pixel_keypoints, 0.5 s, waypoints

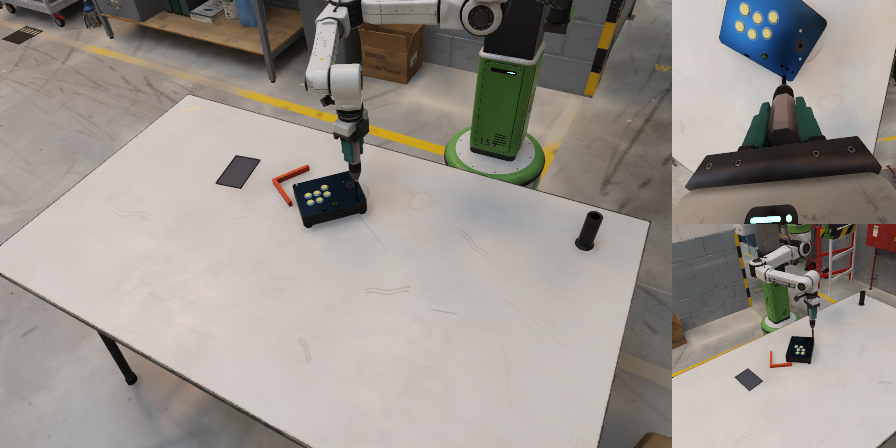R 47 -191 1416, 9 68 72, 57 -63 53, 33. Base. Camera 1897, -9 -68 -73

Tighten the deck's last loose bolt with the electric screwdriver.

R513345509515402514519395502 B500500500
